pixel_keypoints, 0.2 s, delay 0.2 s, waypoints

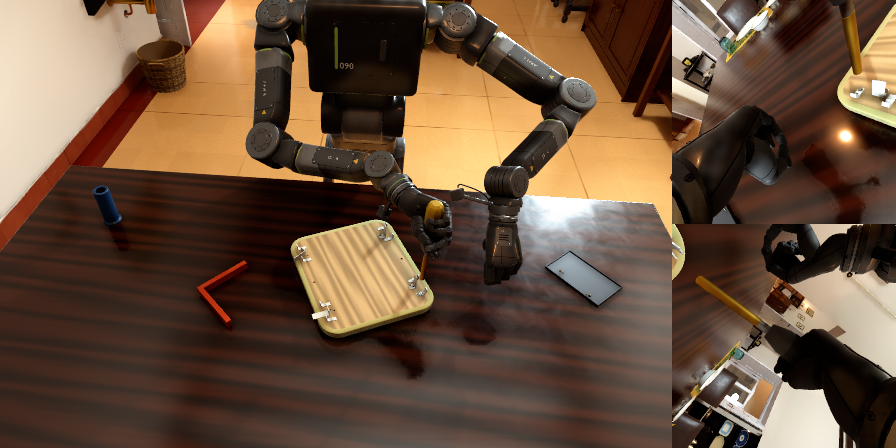R 183 56 989, -11 75 -66, 99 14 0, 0, tips 14 58 117, 22 47 123, 5 40 118, -10 39 73, -22 37 70. L 340 123 1155, 1 73 68, 10 -68 73, 0, tips 17 -41 107, 19 -51 108, 7 -44 69, -10 -41 61, -22 -40 55. Base. Camera 943, -1 -73 -68

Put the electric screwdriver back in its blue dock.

R592473499588541500598543500t503507497i498492496m500502501r500502493l502502490 L662518492650571493651581493t501497499i501503498m500500500r500500500l500500500 B500500500
